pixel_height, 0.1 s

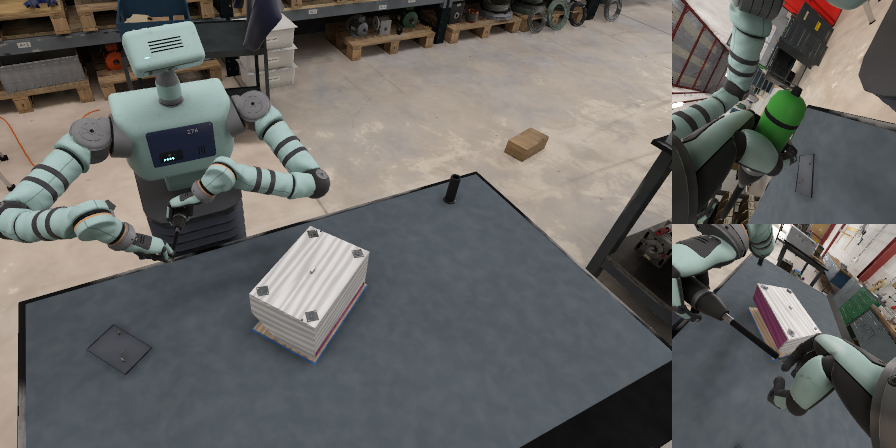R -395 855 749, -10 97 20, 99 9 6, 4, tips 15 27 90, 15 52 91, 6 36 62. L -388 895 913, -19 95 -25, 96 24 16, 0, tips 12 -34 103, 17 -39 104, 4 -37 101. Base. Camera 1151, 4 69 72, 100 -5 0

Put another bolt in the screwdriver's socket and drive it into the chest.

R155259296500500500499t500501500i500500500m500500499 L183225268517486511500t506480492i498519489m500501499 B500500500
